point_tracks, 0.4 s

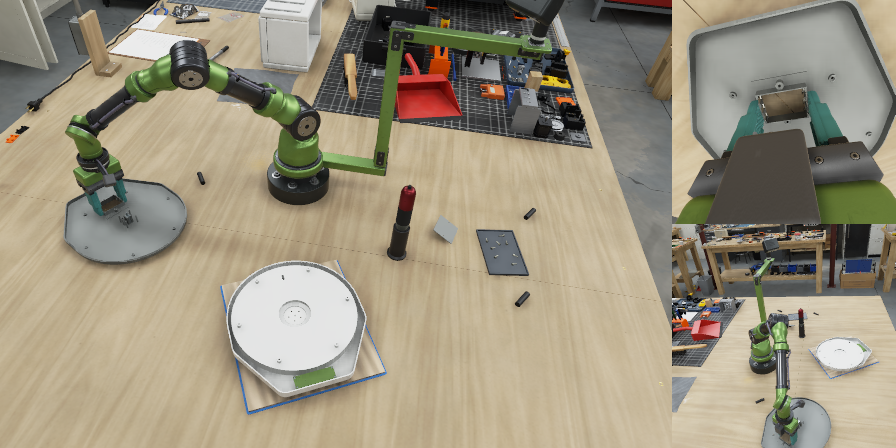R -575 -53 1257, -5 71 70, 63 -52 57, 57. Camera 896, 5 -71 -70
0: (95.2, 164.4, 1.173)
1: (95.2, 209.6, 1.235)
2: (122.2, 194.6, 1.279)

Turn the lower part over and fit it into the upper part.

0: (90.6, 155.2, 1.135)
1: (93.3, 201.7, 1.199)
2: (116.3, 187.6, 1.239)
